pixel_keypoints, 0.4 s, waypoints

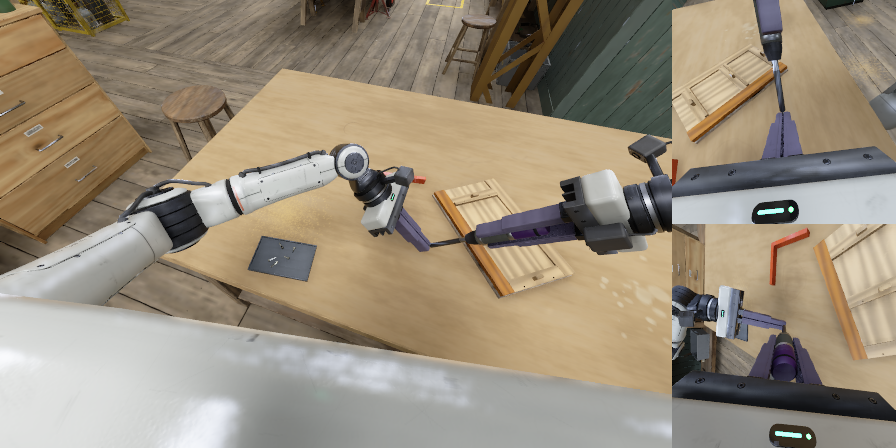R 278 21 434, -56 23 80, 77 51 39, 29. L 195 46 542, 67 61 41, -40 77 -50, 1. Base. Camera 548, 0 -55 -84

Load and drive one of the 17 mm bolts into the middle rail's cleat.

R742491501650515510655517490 L557477493585533500587524494 B500500500
